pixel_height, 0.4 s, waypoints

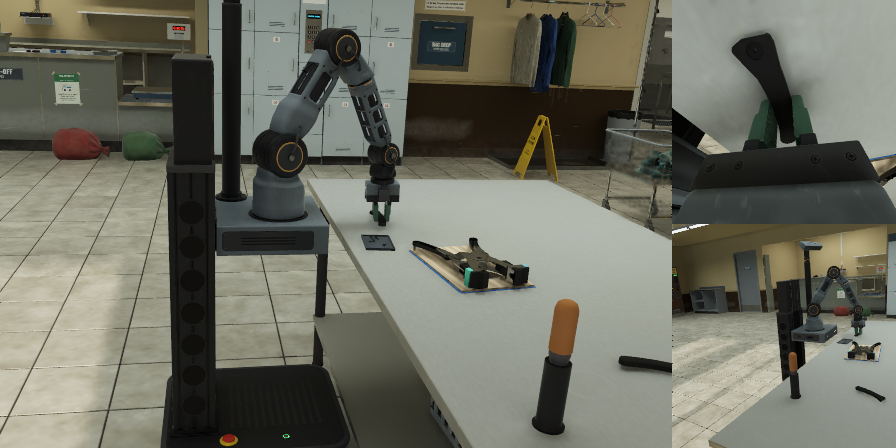R 160 542 1887, 3 100 0, 100 -3 7, 22. Base. Camera 567, 1 29 96, 100 -5 0

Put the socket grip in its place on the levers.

R391212044499548500478 B500500500
